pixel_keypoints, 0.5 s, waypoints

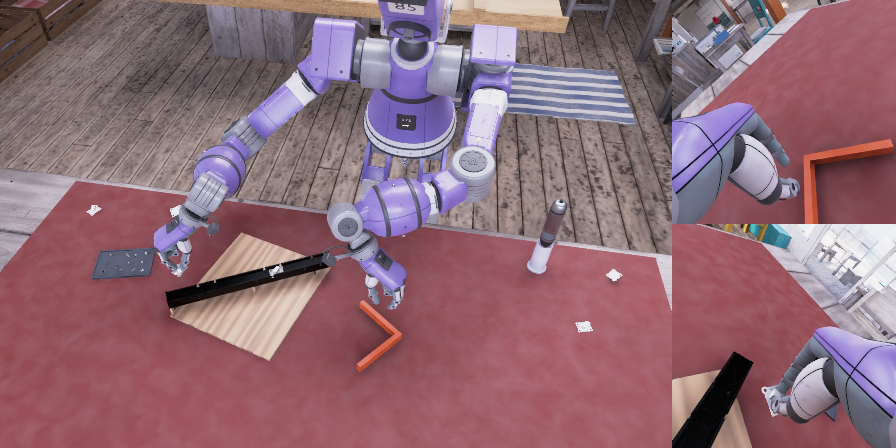R -378 99 1315, 0 72 70, -97 18 -18, 0, tips 16 37 124, 16 56 126, 7 45 65, -10 42 57. L 107 175 1228, 1 71 70, -90 -30 31, 9, tips 15 -30 125, 15 -64 126, 7 -44 74, -10 -40 66. Base. Camera 1082, -1 -72 -70

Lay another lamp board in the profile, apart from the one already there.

R356516488369570487361567493t500507498i501493498m500500500r500500500 L550562500542612499551617501t499501500i500500500m500500500r500500499 B500500500
